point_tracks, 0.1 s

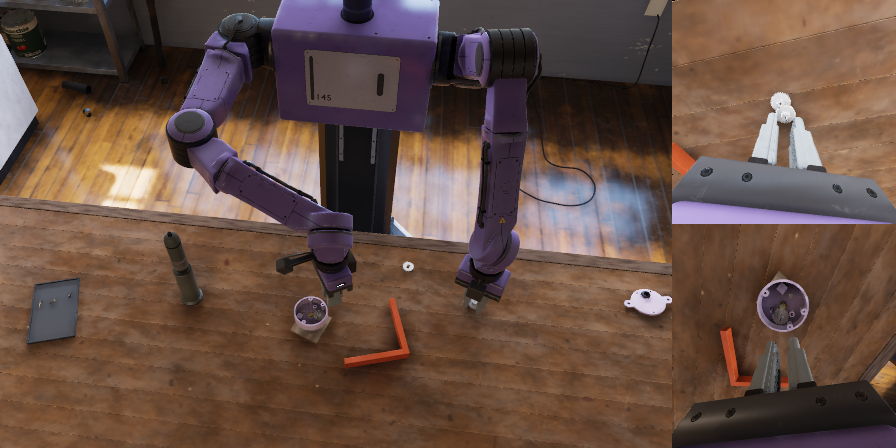R -8 143 1244, 1 62 78, -38 -72 58, 15. L 292 166 1316, 0 62 79, 87 38 -30, 19. Base. Camera 1923, 0 -62 -79
0: (330.0, 259.9, 1.150)
1: (334.3, 301.4, 1.234)
2: (327.7, 287.6, 1.254)
10: (483.8, 270.2, 1.221)
11: (481.9, 305.6, 1.310)
12: (464.6, 297.8, 1.322)
base: (0.000, 0.000, 0.000)

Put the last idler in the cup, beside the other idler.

0: (330.0, 259.8, 1.150)
1: (334.2, 301.3, 1.234)
2: (327.6, 287.6, 1.254)
10: (483.6, 270.8, 1.224)
11: (481.7, 306.1, 1.313)
12: (464.4, 298.4, 1.325)
